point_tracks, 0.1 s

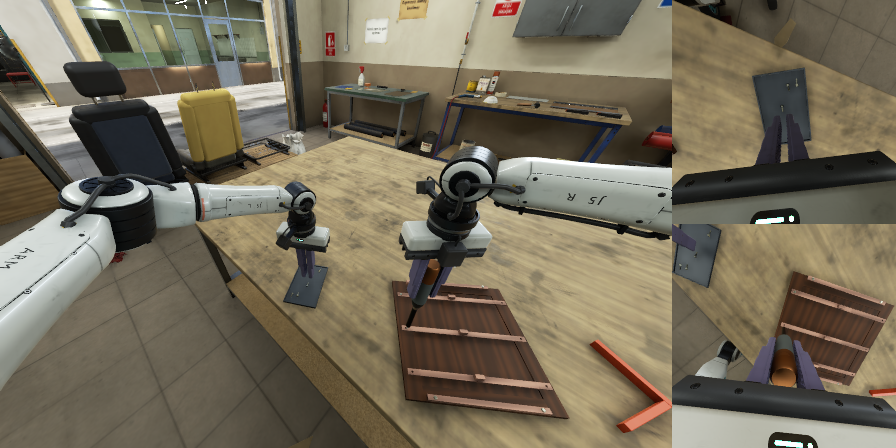R 177 135 461, 0 78 62, 100 -3 4, 30. L -84 144 668, 0 78 62, -98 -13 17, 10. Base. Camera 1334, 0 -78 -62
0: (437.8, 247.2, 0.386)
1: (409.1, 289.3, 0.460)
2: (433.0, 288.3, 0.462)
10: (303.4, 241.8, 0.593)
11: (302.1, 270.3, 0.670)
12: (311.7, 272.0, 0.665)
base: (0.000, 0.000, 0.000)

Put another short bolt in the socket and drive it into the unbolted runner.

0: (438.0, 246.8, 0.386)
1: (416.3, 288.8, 0.460)
2: (426.0, 288.4, 0.461)
10: (303.6, 243.4, 0.597)
11: (302.3, 271.6, 0.674)
12: (311.8, 273.3, 0.669)
